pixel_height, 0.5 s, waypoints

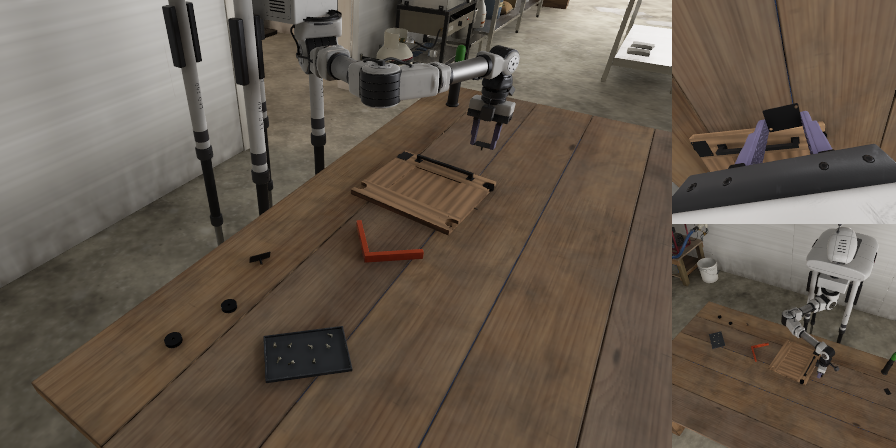R 417 586 1164, -3 100 -6, 85 0 -52, 46. Base. Camera 672, 0 60 80, 100 0 0

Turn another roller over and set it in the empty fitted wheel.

R489149088506419499495 B500500500
